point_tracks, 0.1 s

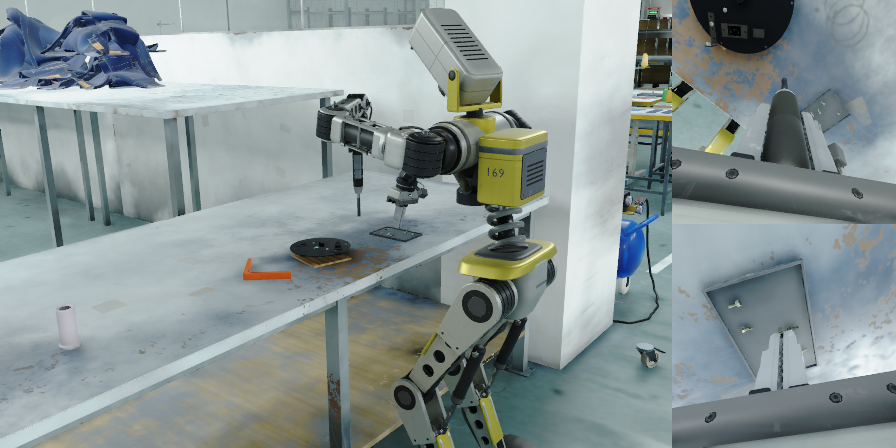R 199 0 2210, -19 94 30, -68 10 -73, 2. L 69 -155 2072, 4 96 28, 14 -28 95, 30. Base. Camera 649, -3 -96 -27
0: (404.3, 187.7, 2.174)
1: (398.3, 222.5, 2.218)
2: (394.2, 223.2, 2.202)
10: (356.7, 132.9, 2.039)
11: (358.6, 170.5, 2.096)
12: (356.9, 173.9, 2.048)
base: (0.000, 0.000, 0.000)

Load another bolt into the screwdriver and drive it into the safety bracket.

0: (402.8, 183.7, 2.178)
1: (394.0, 219.7, 2.202)
2: (389.3, 218.7, 2.191)
10: (356.8, 132.6, 2.039)
11: (358.5, 170.5, 2.091)
12: (357.1, 173.3, 2.053)
